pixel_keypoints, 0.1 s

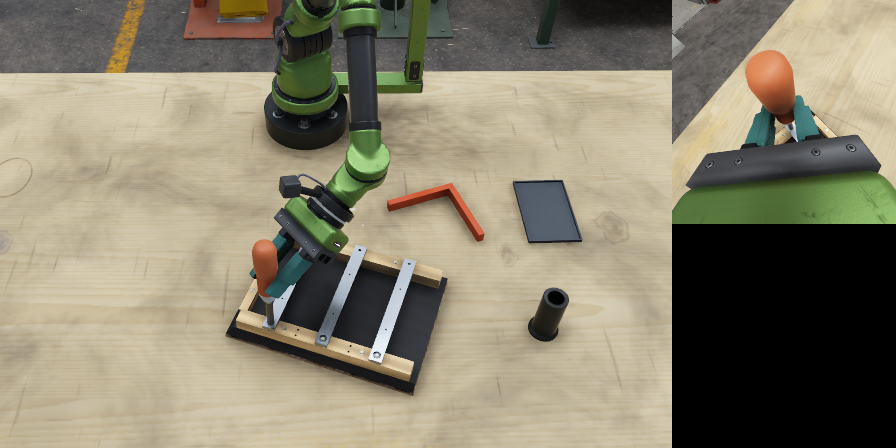R -97 81 1012, -64 76 11, -62 -60 51, 29. Camera 983, 0 -64 -77

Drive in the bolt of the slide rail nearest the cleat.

R485490503437591512430578497
